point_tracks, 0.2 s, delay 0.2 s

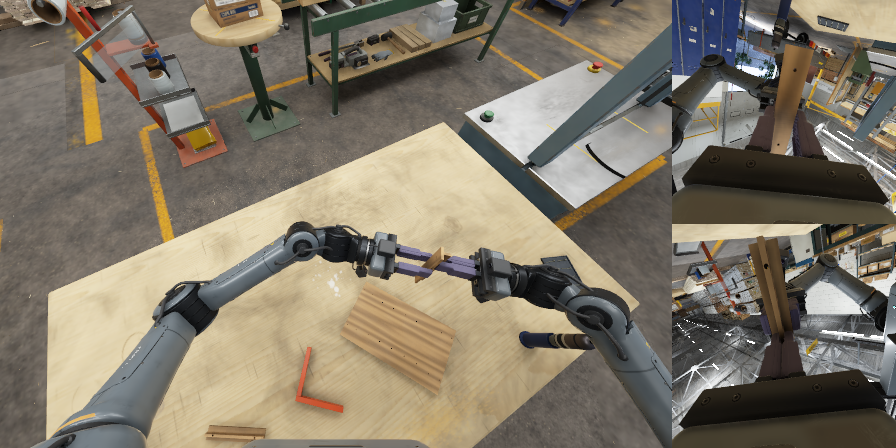R 229 85 485, -97 -22 8, -23 82 -53, 5. L 202 92 508, 97 21 -8, 22 -82 53, 28. Base. Head 0 64. Camera 779, 0 -44 -90
0: (498.3, 275.7, 0.474)
1: (440.9, 257.2, 0.491)
2: (441.1, 267.5, 0.478)
10: (371.6, 251.9, 0.518)
11: (424.0, 254.3, 0.521)
12: (423.7, 273.7, 0.495)
base: (0.000, 0.000, 0.000)
head: (0.002, 1.118)

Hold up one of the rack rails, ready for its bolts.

0: (498.3, 275.7, 0.474)
1: (440.8, 254.2, 0.495)
2: (441.2, 270.8, 0.474)
10: (371.6, 251.9, 0.518)
11: (423.9, 259.7, 0.514)
12: (423.8, 267.7, 0.503)
head: (0.004, 1.118)
